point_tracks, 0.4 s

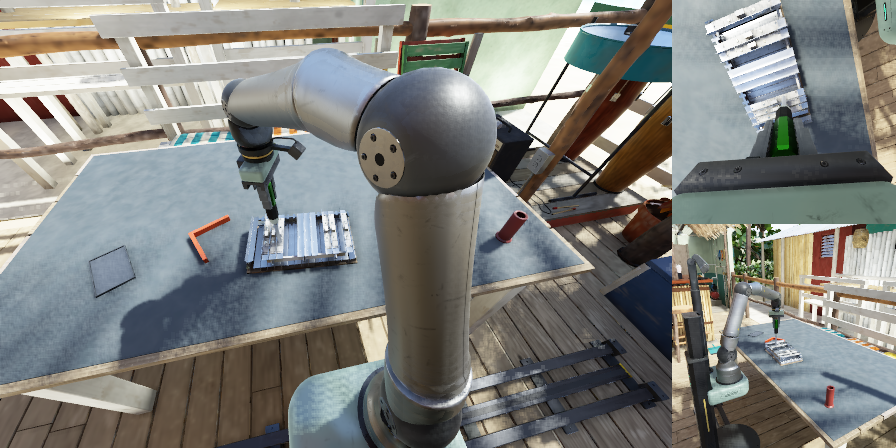R -160 -60 603, -1 67 74, -12 73 -67, 27. Base. Camera 630, 0 -67 -74
0: (257.6, 154.5, 0.514)
1: (271.4, 191.7, 0.619)
2: (265.6, 204.7, 0.587)
base: (0.000, 0.000, 0.000)

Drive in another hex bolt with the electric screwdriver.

0: (256.6, 151.7, 0.509)
1: (269.2, 193.3, 0.605)
2: (266.7, 198.8, 0.591)
